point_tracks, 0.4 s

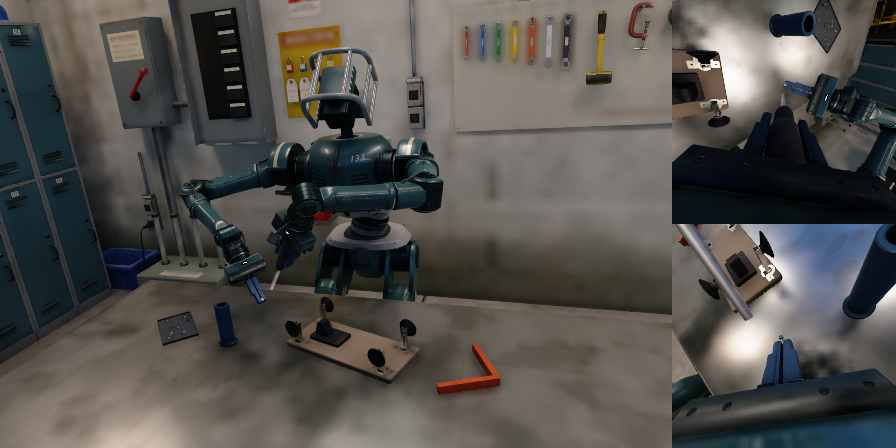R -212 208 1369, 50 82 -27, -83 37 -42, 2. L -130 80 1231, -31 64 70, -60 -70 37, 36. Base. Camera 677, -10 -94 -32
0: (240.2, 261.3, 1.401)
1: (262.9, 295.7, 1.373)
2: (255.9, 299.1, 1.364)
10: (295.5, 224.2, 1.147)
11: (277.0, 246.5, 1.241)
12: (289.6, 262.7, 1.220)
base: (0.000, 0.000, 0.000)

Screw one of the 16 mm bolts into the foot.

0: (245.6, 256.8, 1.391)
1: (269.0, 290.8, 1.360)
2: (262.9, 293.4, 1.349)
10: (295.5, 223.9, 1.146)
11: (281.0, 251.3, 1.234)
12: (285.5, 257.1, 1.227)
